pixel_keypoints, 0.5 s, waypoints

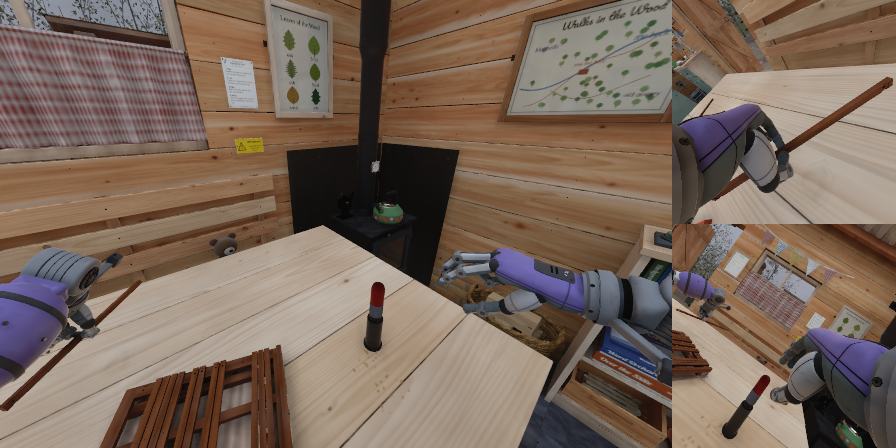R 210 119 371, -49 53 69, -60 -78 17, 43, tips 16 26 126, 23 84 127, 6 85 125, -10 40 63. L -555 254 493, 8 87 48, 100 -8 -2, 0, tips 18 -38 106, 19 -57 107, 7 -45 63, -10 -43 56. Base. Head 1 25. Camera 531, 0 -91 -42

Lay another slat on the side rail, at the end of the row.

R671548468609602524580561482t499490499i501494498m500493500r500500504 L249594469304646484297646493t500493497i501507496m500501501r500500500 B500500500
